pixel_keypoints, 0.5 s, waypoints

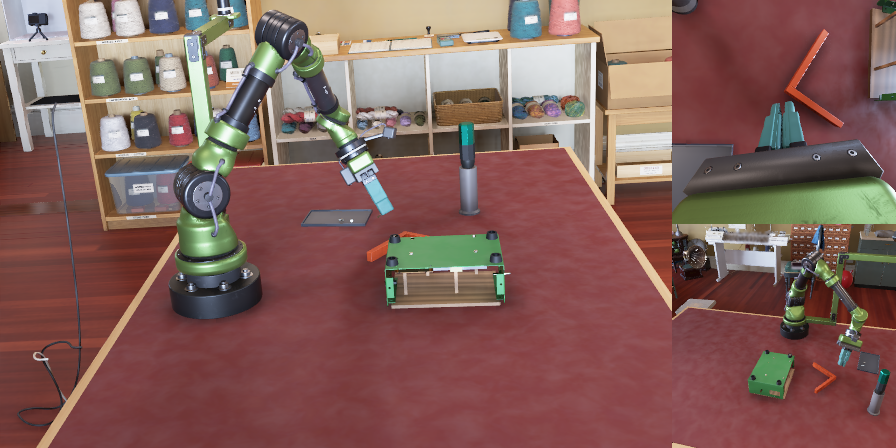R 103 -35 1880, 50 87 5, 2 4 -100, 6. Camera 680, -8 -94 -34

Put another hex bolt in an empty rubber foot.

R557416444604471422601472425
